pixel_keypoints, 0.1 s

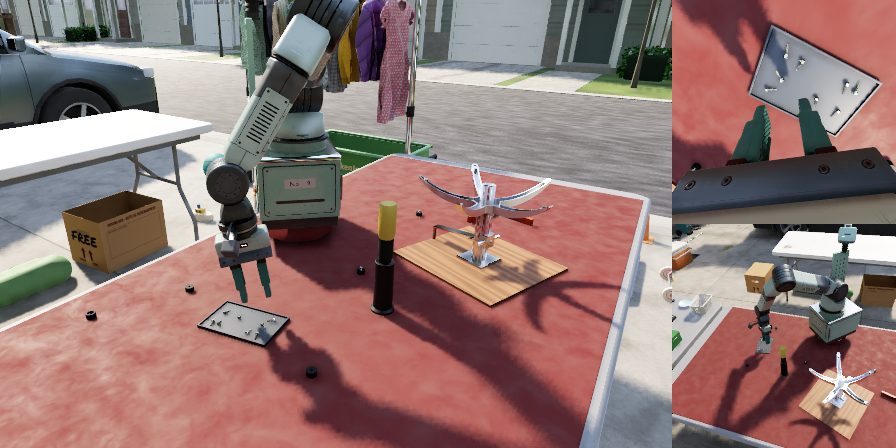R -153 128 918, 16 92 37, -97 22 -12, 34. Camera 548, 1 -92 -40

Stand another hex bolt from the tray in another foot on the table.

R400516493422600493394603498
